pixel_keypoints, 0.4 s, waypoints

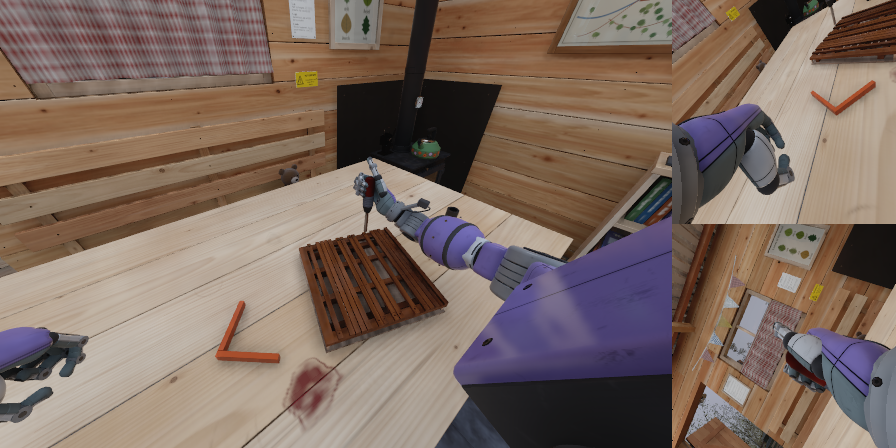R 41 -118 620, -93 -20 -32, -6 -76 65, 0, tips 66 95 79, 22 38 77, 5 37 74, -12 35 68. L -392 228 318, -1 80 60, -12 59 -80, 4, tips 17 -33 106, 18 -61 108, 6 -44 74, -10 -40 66. Base. Head -38 37. Camera 517, 0 -80 -60

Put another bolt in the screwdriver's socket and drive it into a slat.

R551452505514440506513433506t497501501i501500493m500502492r500503495 L148678499t500500500i499500500m500500500r500500500 B500500500
